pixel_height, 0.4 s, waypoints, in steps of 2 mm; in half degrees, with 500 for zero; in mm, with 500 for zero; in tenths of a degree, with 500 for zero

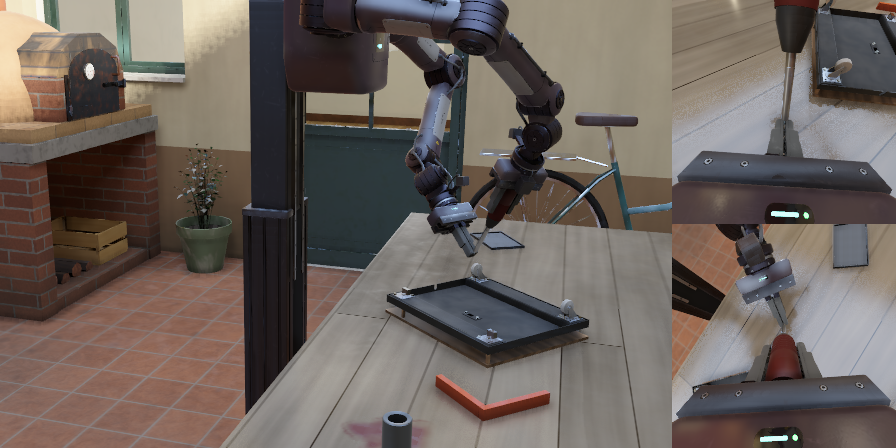R 375 422 1736, -28 86 42, 93 13 35, 35. L 327 547 1807, 41 68 -60, -83 1 -56, 1. Base. Camera 1367, 0 26 97, 100 -1 0

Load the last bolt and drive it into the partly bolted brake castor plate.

R499206473500500501465 L469250410500500500508 B500500500
